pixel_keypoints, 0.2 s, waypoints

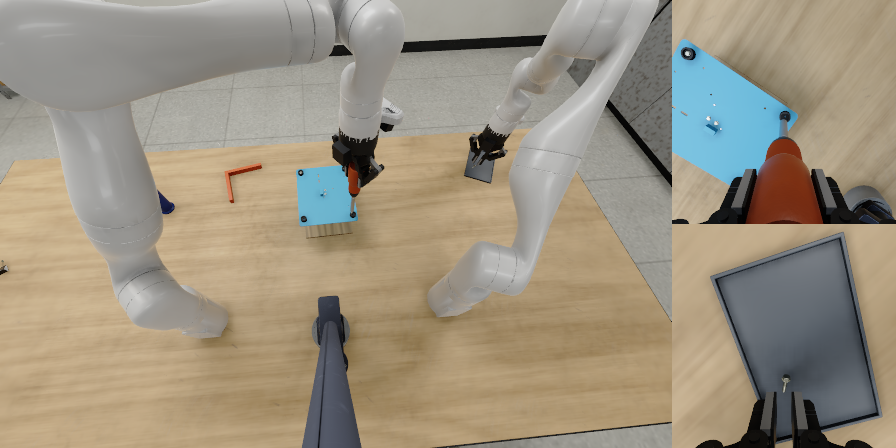R 509 -234 980, 0 47 88, 78 56 -29, 10. L 45 -115 630, 2 46 89, 66 67 -35, 37. Camera 807, 0 -47 -88

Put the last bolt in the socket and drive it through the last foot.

R658362500 L521365499522427509515420489
